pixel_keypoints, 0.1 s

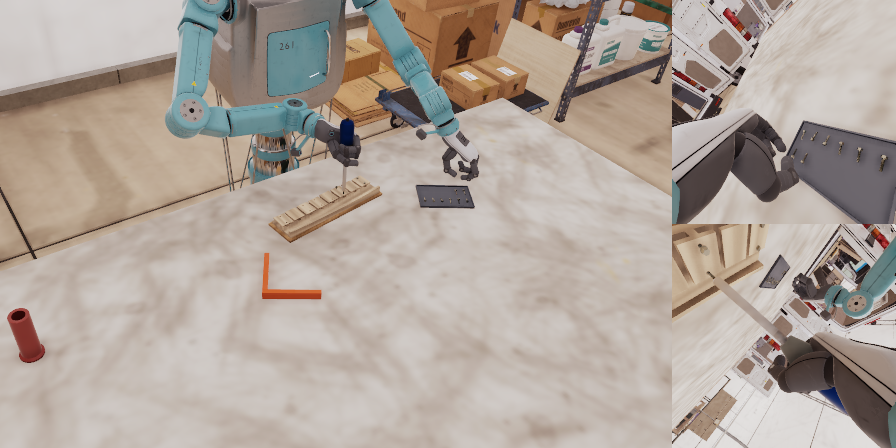R 40 -156 1585, 26 67 -70, 96 -12 25, 0, tips 37 63 103, 20 34 73, 6 33 72. L 334 -124 1772, -6 76 64, -90 -33 30, 3, tips 18 -34 106, 18 -60 108, 6 -44 74. Base. Camera 1060, 6 -77 -64

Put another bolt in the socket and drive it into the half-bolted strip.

R502363501511405501519404501t498502499i502513483m500511485 L628376500617430499623432501t500499501i501500500m500500500
